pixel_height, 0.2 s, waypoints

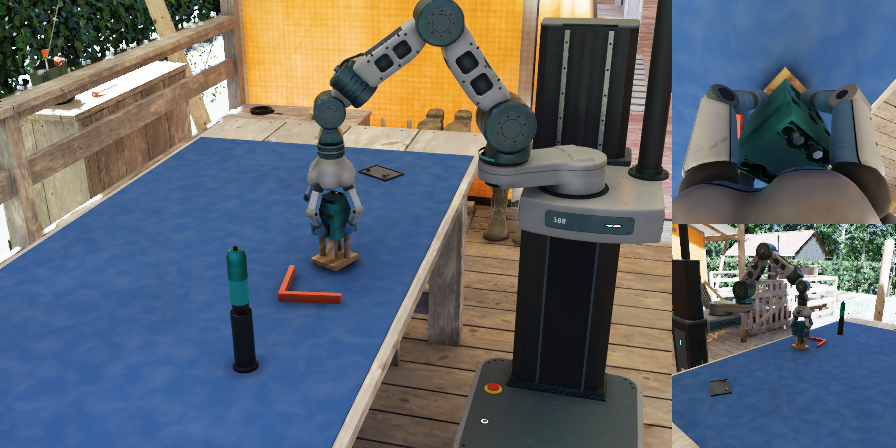R -28 722 1674, 0 100 1, 77 0 -64, 64, tips 0 -41 158, 41 0 157, 0 43 158, -40 0 158. Base. Camera 823, -1 40 92, 100 3 0

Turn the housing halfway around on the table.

R333220105500545500485t500513496i481500494m500479493r519500494 B500500500
